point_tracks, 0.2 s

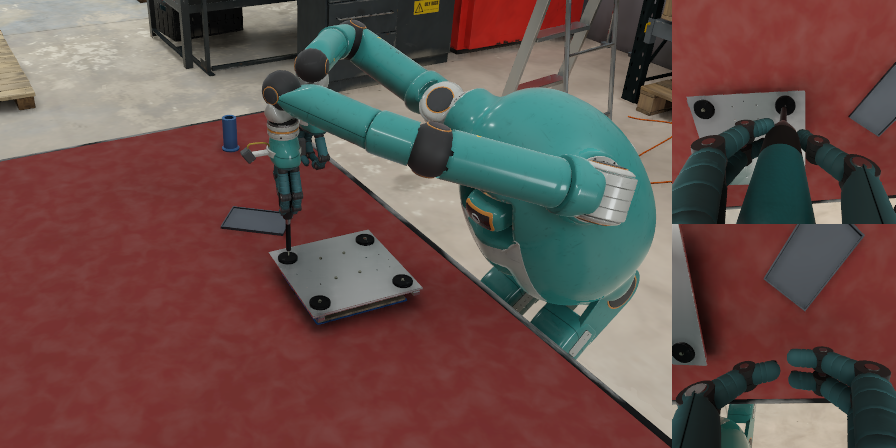R -52 -130 1711, -1 87 49, -48 -43 76, 6, tips 0 -12 129, 12 11 130, -12 11 130. L -99 -41 1493, 0 86 50, -32 -48 82, 22, tips 0 20 145, 12 -18 146, -12 -21 146. Base. Camera 913, 2 -86 -52
0: (311.4, 115.5, 1.653)
1: (314.6, 167.6, 1.701)
2: (309.3, 163.4, 1.721)
3: (0.000, -0.012, 0.129)
4: (0.012, 0.011, 0.130)
5: (-0.012, 0.011, 0.130)
10: (282.9, 146.6, 1.433)
11: (282.2, 197.4, 1.510)
12: (287.8, 207.0, 1.476)
13: (0.000, 0.020, 0.145)
14: (0.012, -0.018, 0.146)
15: (-0.012, -0.021, 0.146)
base: (0.000, 0.000, 0.000)

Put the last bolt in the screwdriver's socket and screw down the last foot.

0: (309.4, 112.6, 1.667)
1: (312.3, 164.0, 1.718)
2: (306.8, 159.1, 1.739)
3: (0.000, -0.013, 0.129)
5: (-0.012, 0.012, 0.130)
10: (282.5, 146.6, 1.433)
11: (282.8, 199.0, 1.504)
12: (286.4, 205.2, 1.482)
13: (0.000, -0.012, 0.129)
14: (0.012, 0.004, 0.136)
15: (-0.012, 0.008, 0.133)
